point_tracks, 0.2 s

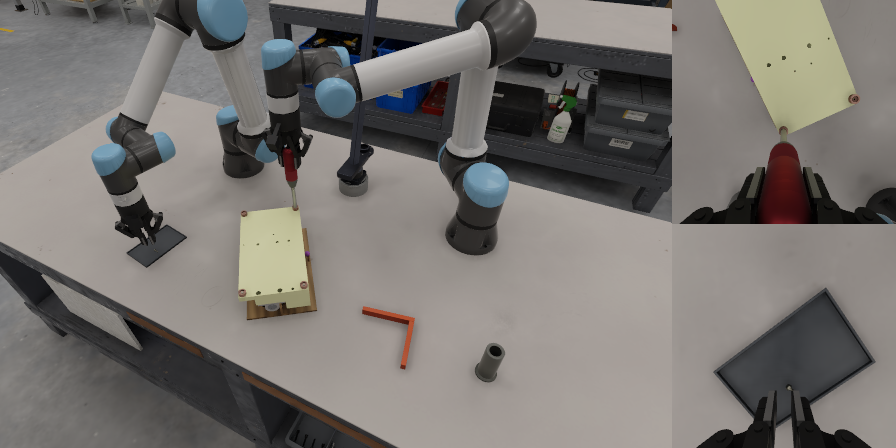R -546 39 1210, 3 72 69, 95 -23 20, 13. L -123 -173 1109, 2 73 68, -96 -18 22, 33. Camera 911, -2 -72 -69
0: (131.2, 205.2, 1.127)
1: (140.3, 237.7, 1.207)
2: (152.1, 235.1, 1.213)
10: (284.1, 116.9, 1.028)
11: (279.2, 156.4, 1.115)
12: (297.9, 159.4, 1.103)

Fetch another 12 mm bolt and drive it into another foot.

10: (284.2, 118.1, 1.030)
11: (281.0, 157.6, 1.116)
12: (296.4, 160.1, 1.106)
